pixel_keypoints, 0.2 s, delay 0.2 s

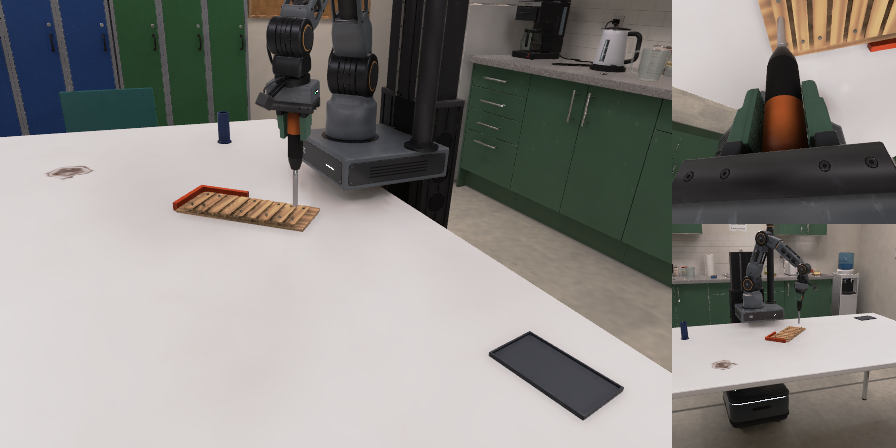R -84 -193 1050, 1 84 54, -96 -15 24, 33. Base. Camera 469, 3 -91 -41

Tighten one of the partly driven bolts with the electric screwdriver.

R452276480460364484450363477 B500500500
